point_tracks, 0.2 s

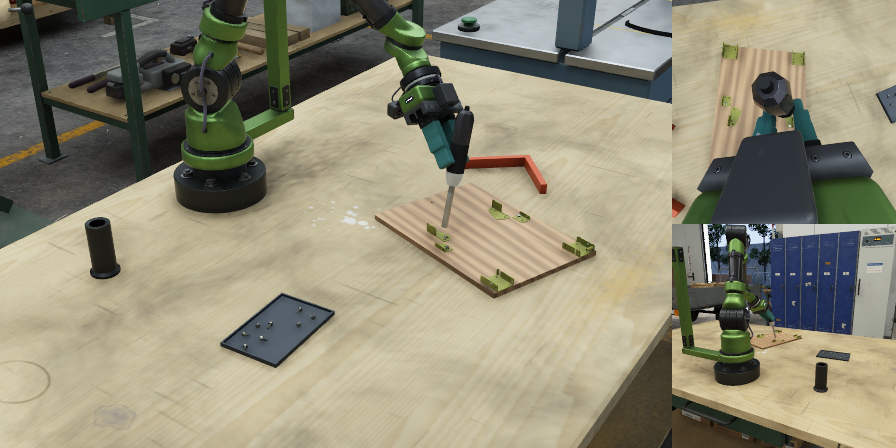R 189 -106 1440, 34 92 -19, -72 12 -69, 28. Camera 1503, -2 -88 -48
0: (424.9, 91.5, 1.463)
1: (460.3, 156.5, 1.456)
2: (441.9, 158.5, 1.424)

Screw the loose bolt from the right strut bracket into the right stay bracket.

0: (422.2, 92.5, 1.453)
1: (455.9, 157.6, 1.444)
2: (449.4, 158.9, 1.429)
